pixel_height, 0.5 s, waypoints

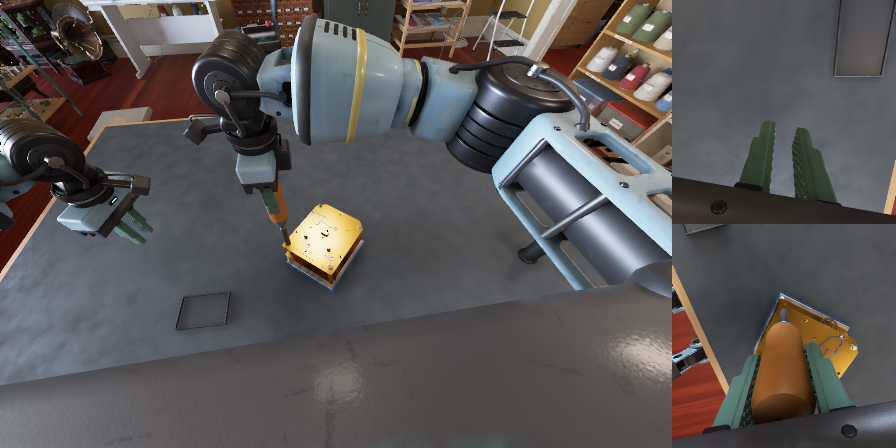R -115 336 294, 0 100 0, -12 0 99, 37. L -404 419 271, 0 100 0, -12 0 -99, 17. Camera 592, 0 82 57, 100 0 0

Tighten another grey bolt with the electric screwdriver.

R273199252500500500490 L140232172
